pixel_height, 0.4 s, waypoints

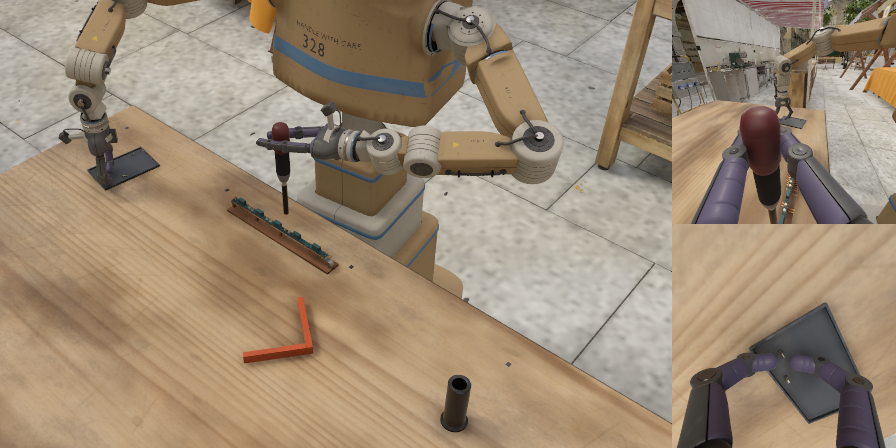R -561 1167 1472, 0 100 0, -9 0 100, 14, tips 0 -16 130, 0 15 131. L -128 903 1273, -90 11 43, 43 -2 90, 9, tips 0 -12 148, 0 -37 157. Base. Camera 1178, -1 67 74, 100 1 0

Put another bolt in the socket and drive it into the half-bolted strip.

R110177004500500500501t500501500i500500500 L277132276500500500491t512457463i487557487
